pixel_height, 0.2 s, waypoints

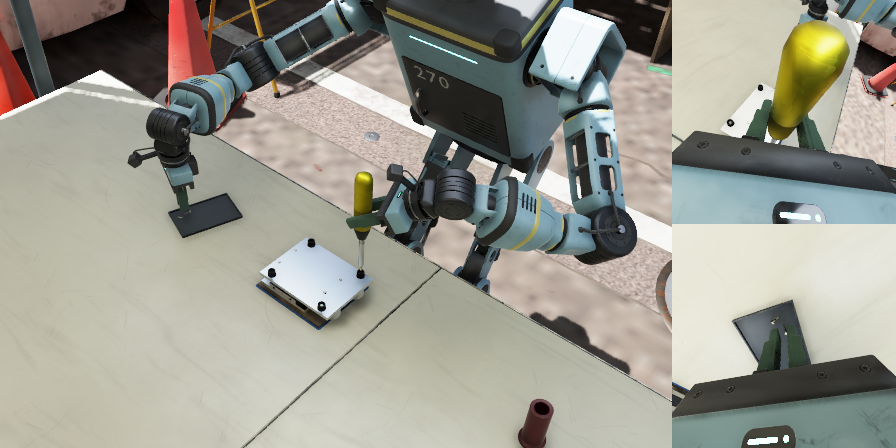R -348 1095 1294, 1 100 0, -40 0 92, 11. L 45 930 1062, -80 51 31, 36 0 93, 35. Base. Camera 1136, 0 67 74, 100 0 0

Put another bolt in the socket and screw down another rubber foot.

R182201041 L357216202500500500491
